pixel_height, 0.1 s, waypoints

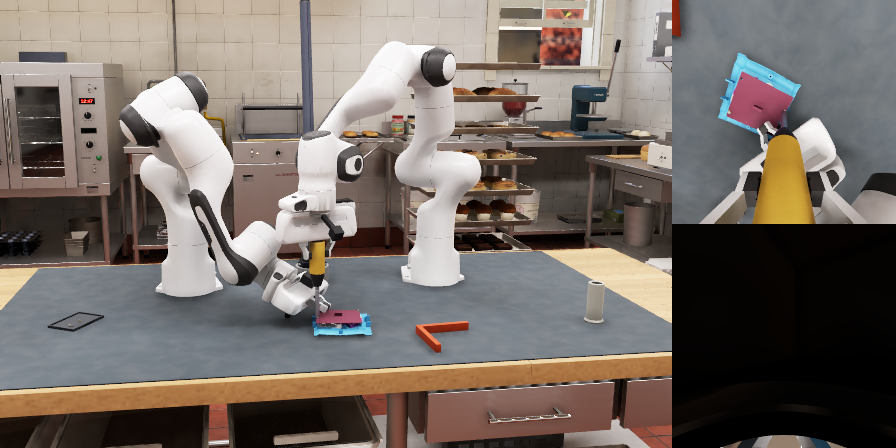R -27 571 1752, 84 43 -33, 36 0 93, 0. L -43 422 1702, 0 100 0, -87 0 -49, 37. Camera 612, 0 20 98, 100 0 0

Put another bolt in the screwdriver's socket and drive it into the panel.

R323306041499499501500 L316255182499500500490
